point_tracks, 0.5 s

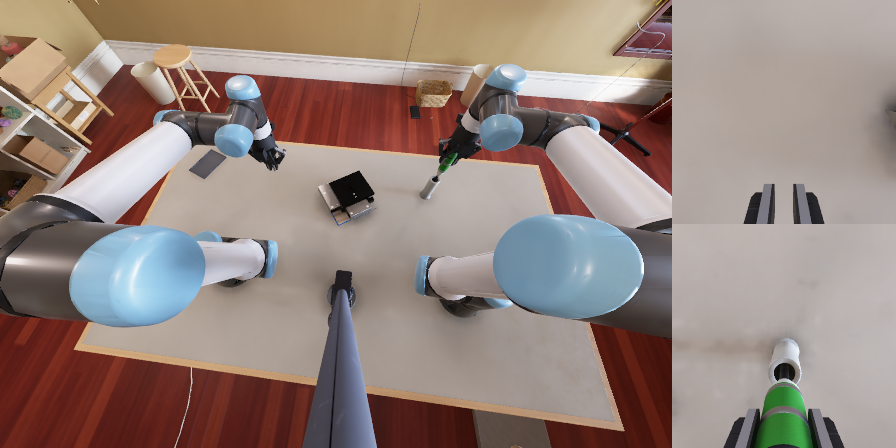R 393 -226 777, -1 40 92, 99 12 -4, 31. L -231 -213 805, 0 42 91, 99 11 -5, 12. Camera 842, 0 -42 -91
0: (467.6, 131.1, 0.667)
1: (440.9, 157.1, 0.778)
2: (455.8, 158.7, 0.776)
10: (260.8, 137.9, 0.696)
11: (275.2, 164.0, 0.804)
12: (266.5, 163.2, 0.805)

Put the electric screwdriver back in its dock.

0: (460.1, 142.1, 0.707)
1: (440.0, 165.7, 0.817)
2: (445.6, 166.3, 0.817)
